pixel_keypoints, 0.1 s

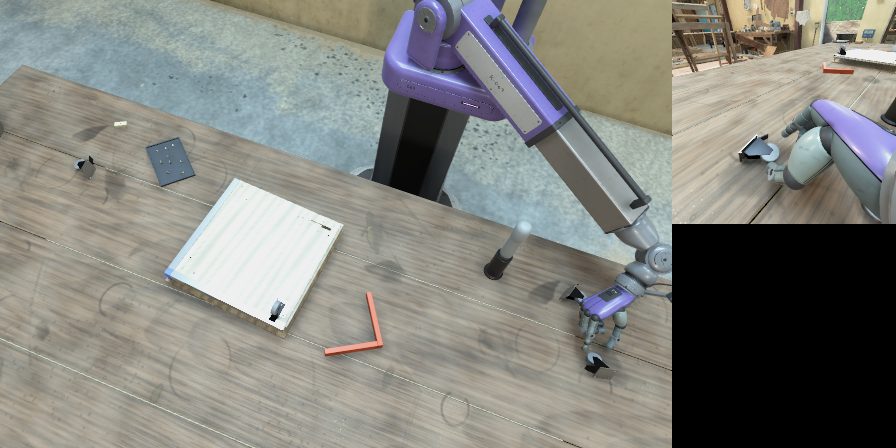R 589 271 1129, -2 95 31, -99 2 -14, 25, tips 15 17 122, 15 78 123, 6 36 87, -9 31 78, -18 32 71. Base. Camera 1107, 5 -53 -85

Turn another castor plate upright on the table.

R769618503768689503748691502t500500501i500500500m500499500r500500499l500500500
